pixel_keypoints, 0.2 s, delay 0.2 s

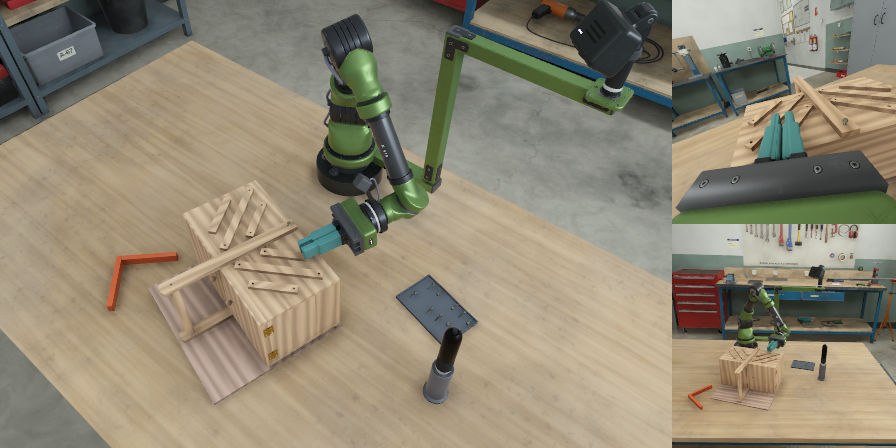R -53 44 1003, -89 41 -20, -45 -67 59, 6. Camera 1745, 0 -65 -76

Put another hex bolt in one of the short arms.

R527494500475546496465523504
